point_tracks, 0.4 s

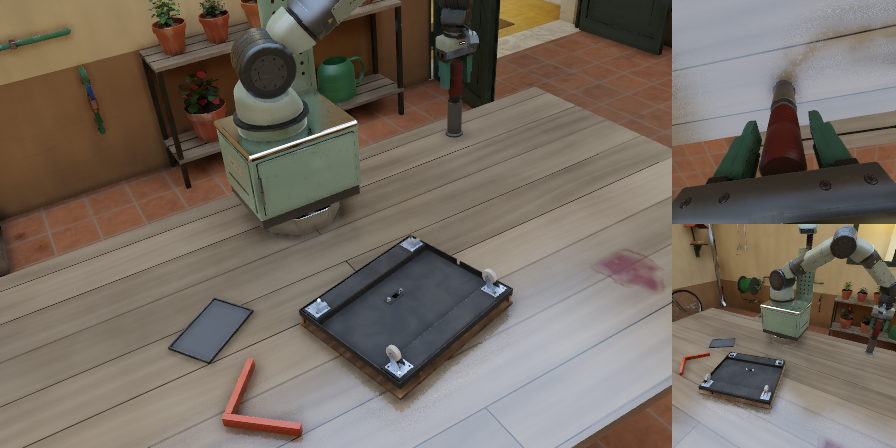R 313 -378 1693, 9 81 58, -87 35 -35, 56. Camera 869, -9 -81 -58
0: (455.1, 34.3, 1.623)
1: (465.9, 75.1, 1.706)
2: (442.6, 83.0, 1.679)

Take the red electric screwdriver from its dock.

0: (454.8, 35.0, 1.624)
1: (459.6, 77.8, 1.700)
2: (448.5, 81.5, 1.687)
